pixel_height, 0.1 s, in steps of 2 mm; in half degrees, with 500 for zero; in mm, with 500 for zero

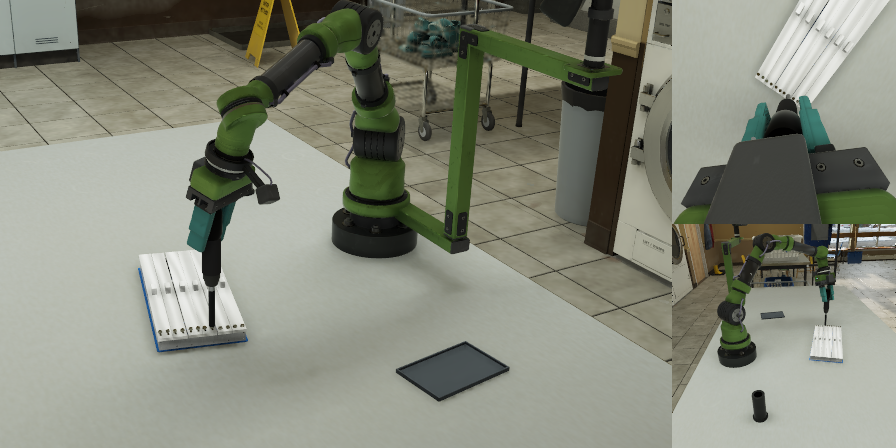R -177 593 1314, -27 95 14, 49 1 87, 36. Camera 1538, 1 40 92, 100 -3 0

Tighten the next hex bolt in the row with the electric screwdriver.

R206238470501500499464
